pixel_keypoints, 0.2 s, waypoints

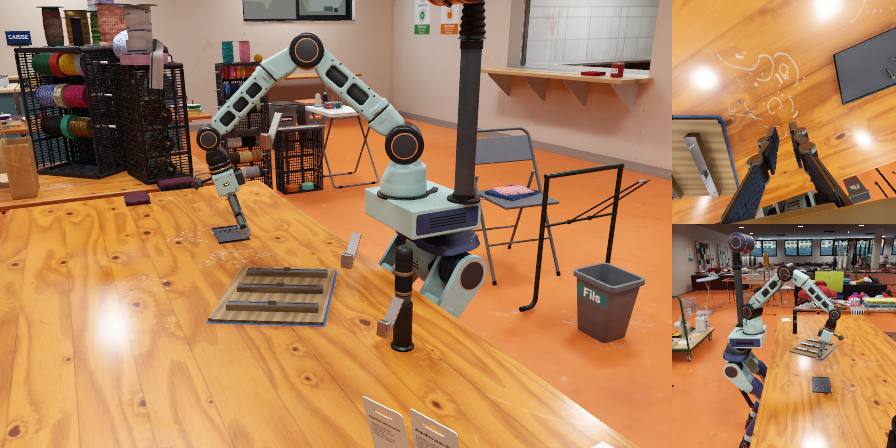R -266 13 1708, 29 89 35, -21 -30 93, 20. Base. Camera 620, -2 -95 -31

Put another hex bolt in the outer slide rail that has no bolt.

R391449506409507510406500509
